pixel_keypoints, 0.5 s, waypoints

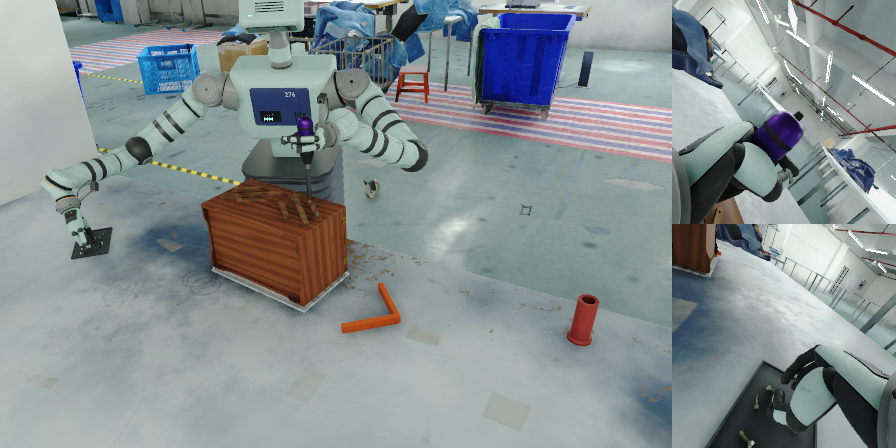R -683 60 1450, 37 78 51, 19 47 -86, 3, tips 15 28 90, 15 51 92, 6 37 62. L -111 -179 1119, -92 15 -37, -39 -45 80, 0, tips 10 -33 98, 16 -29 99, 5 -36 69. Base. Camera 750, -4 -87 -49

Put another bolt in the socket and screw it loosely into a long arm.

R237487506265532509262541504t500501499i500500500m500500499 L498368500447374500450378500t516479489i505522481m500500493 B500500500
